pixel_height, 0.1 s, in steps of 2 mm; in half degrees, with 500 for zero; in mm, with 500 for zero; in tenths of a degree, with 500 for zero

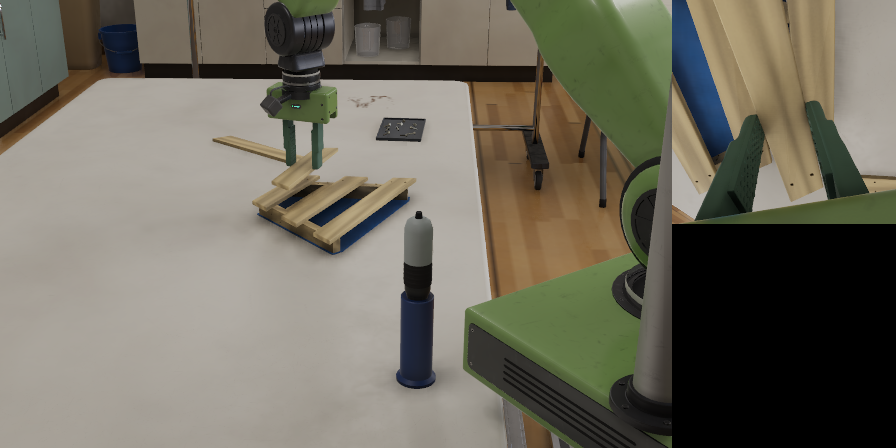R -64 545 1530, 0 100 0, -92 0 39, 38. Base. Camera 1381, -1 39 92, 100 2 0

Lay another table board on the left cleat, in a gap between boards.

R303175412500511500494
